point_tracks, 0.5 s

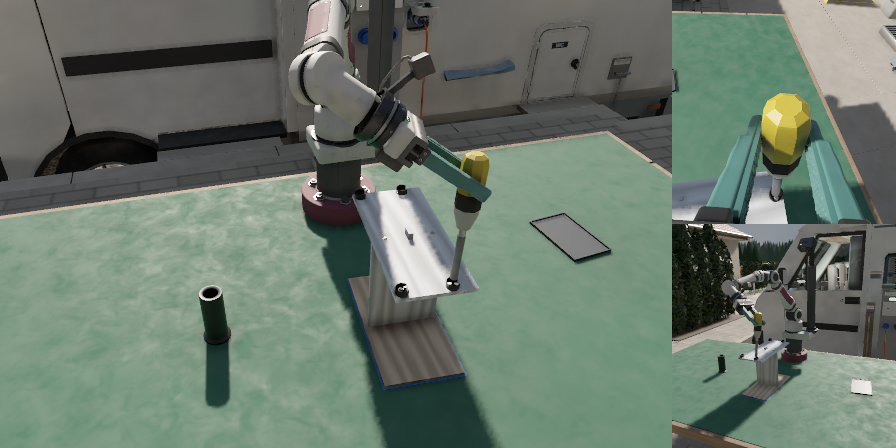R 182 -51 742, 83 50 25, -4 50 -86, 33. Camera 745, 0 -81 -58
0: (401.4, 133.6, 0.712)
1: (472.6, 174.6, 0.765)
2: (479.7, 192.7, 0.719)

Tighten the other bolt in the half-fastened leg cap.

0: (397.6, 140.7, 0.703)
1: (476.4, 185.7, 0.734)
2: (477.0, 194.1, 0.717)
